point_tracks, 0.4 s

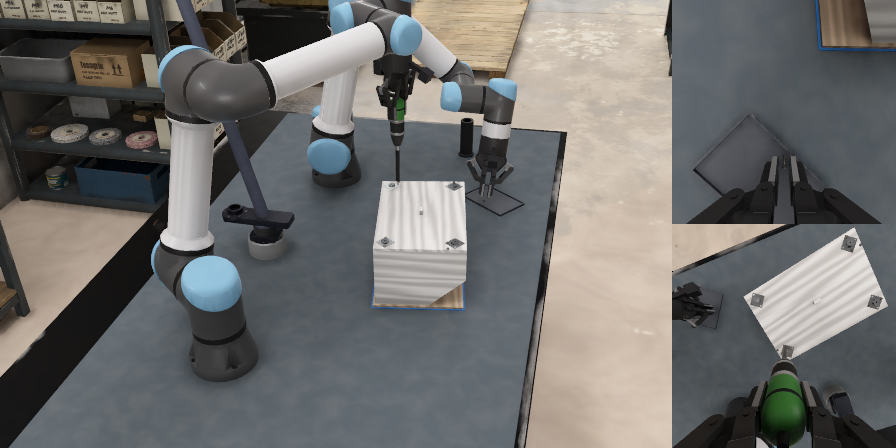R 145 -275 1887, 6 85 53, -60 45 -66, 35. L 414 -99 2180, -9 93 36, -98 -14 12, 11. Camera 1143, -6 -85 -53
0: (394.9, 59.3, 1.824)
1: (402.2, 103.4, 1.906)
2: (389.6, 111.6, 1.869)
10: (492.4, 144.9, 2.136)
11: (479.8, 186.2, 2.182)
12: (491.0, 187.6, 2.178)

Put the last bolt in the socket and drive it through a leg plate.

0: (395.0, 61.1, 1.827)
1: (401.3, 105.8, 1.905)
2: (390.9, 112.6, 1.875)
10: (492.4, 144.9, 2.136)
11: (479.9, 186.2, 2.182)
12: (491.0, 187.6, 2.178)
